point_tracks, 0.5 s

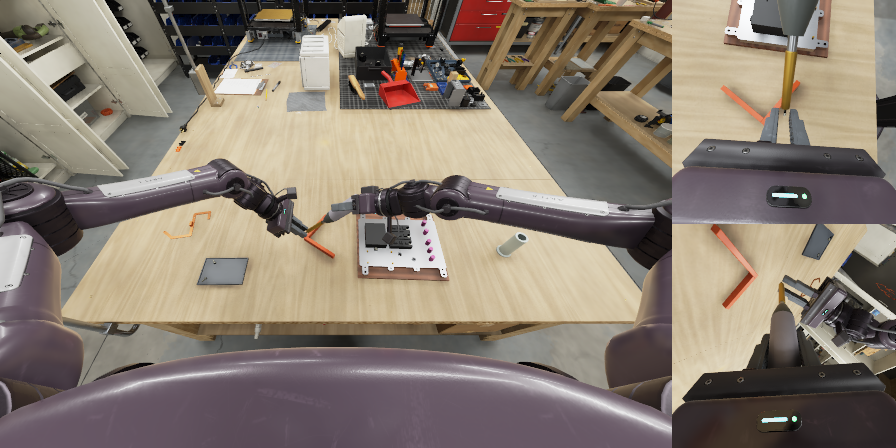R 13 -46 625, -79 4 61, -61 6 -79, 36. L -105 23 710, 55 48 68, 0 82 -57, 15. Base. Head 0 55. Camera 717, 0 -57 -82
0: (378.8, 202.5, 0.552)
1: (345.4, 206.4, 0.647)
2: (333.6, 206.5, 0.603)
10: (273.9, 210.6, 0.628)
11: (301.5, 234.8, 0.700)
12: (302.4, 225.6, 0.720)
base: (0.000, 0.000, 0.000)
head: (-0.002, 0.959)

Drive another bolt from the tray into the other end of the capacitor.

0: (390.4, 183.8, 0.544)
1: (359.6, 194.7, 0.645)
2: (354.6, 195.1, 0.633)
10: (247.8, 212.4, 0.579)
11: (280.4, 238.1, 0.651)
12: (282.0, 228.2, 0.670)
